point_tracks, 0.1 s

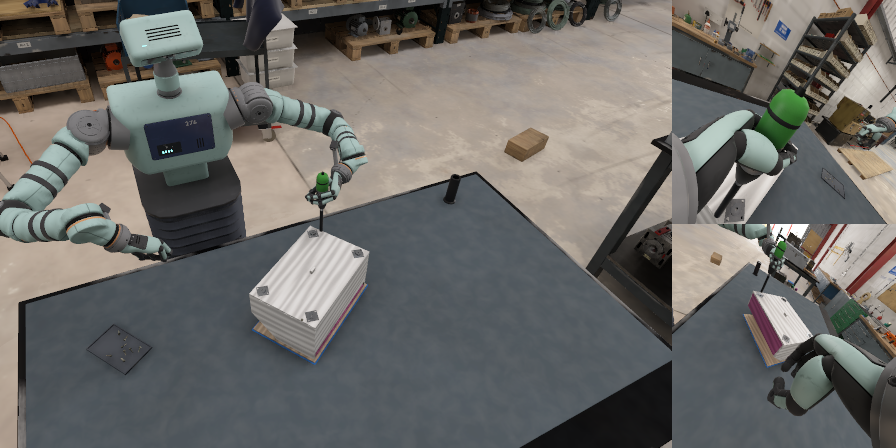R -438 87 1116, -6 57 82, 100 -2 8, 4, tips 15 27 91, 15 51 92, 6 36 62. L -76 -75 1295, -92 37 -11, -36 -70 62, 0, tips 13 -35 103, 17 -40 104, 4 -38 102. Base. Camera 1151, 5 -72 -69
0: (141.2, 231.5, 1.017)
1: (150.3, 258.8, 1.115)
2: (160.6, 258.6, 1.117)
3: (0.015, 0.027, 0.091)
4: (0.015, 0.051, 0.092)
5: (0.006, 0.036, 0.062)
10: (347.1, 181.1, 1.309)
11: (307.0, 194.2, 1.301)
12: (309.3, 198.9, 1.289)
13: (0.013, -0.035, 0.103)
14: (0.017, -0.040, 0.104)
15: (0.004, -0.038, 0.102)
base: (0.000, 0.000, 0.000)

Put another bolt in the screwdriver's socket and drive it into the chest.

0: (141.2, 231.6, 1.017)
1: (150.4, 258.9, 1.115)
2: (160.7, 258.7, 1.117)
3: (0.015, 0.028, 0.090)
4: (0.015, 0.051, 0.091)
5: (0.006, 0.037, 0.062)
10: (347.0, 182.0, 1.311)
11: (307.0, 194.8, 1.303)
12: (309.2, 199.5, 1.291)
13: (0.019, -0.053, 0.095)
14: (0.015, -0.019, 0.091)
15: (0.004, -0.036, 0.101)
